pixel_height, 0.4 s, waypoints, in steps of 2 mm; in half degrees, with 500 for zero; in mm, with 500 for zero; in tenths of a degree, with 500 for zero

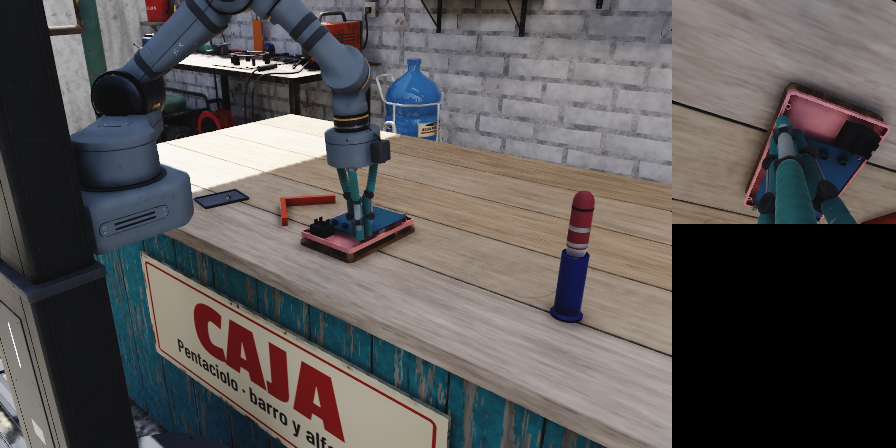R 40 434 1006, 8 100 -2, -94 7 -34, 12. Base. Camera 1242, -1 38 92, 100 2 0

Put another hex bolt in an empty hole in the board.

R359230404500517500515 B500500500
